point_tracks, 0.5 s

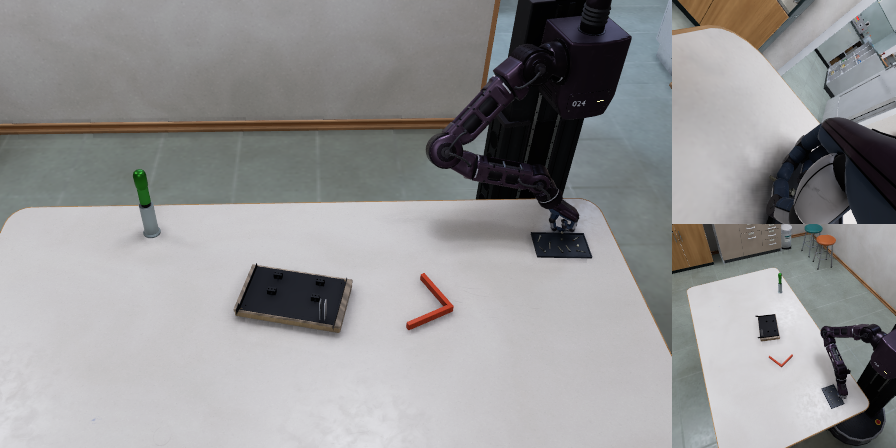R 633 24 1981, 0 84 54, 100 2 -2, 0, tips 15 33 91, 16 44 91, 6 37 57, -8 35 51, -18 34 46. Base. Camera 1328, 1 -75 -66
0: (568.3, 194.5, 1.916)
1: (557.0, 231.4, 1.981)
2: (564.2, 231.5, 1.980)
3: (0.015, 0.033, 0.091)
4: (0.016, 0.044, 0.091)
5: (0.006, 0.037, 0.057)
6: (-0.008, 0.035, 0.051)
7: (-0.018, 0.034, 0.046)
base: (0.000, 0.000, 0.000)

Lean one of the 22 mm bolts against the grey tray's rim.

0: (568.3, 194.8, 1.918)
1: (557.0, 231.7, 1.983)
2: (564.1, 231.9, 1.982)
3: (0.015, 0.031, 0.090)
4: (0.016, 0.047, 0.091)
5: (0.006, 0.037, 0.058)
6: (-0.008, 0.035, 0.052)
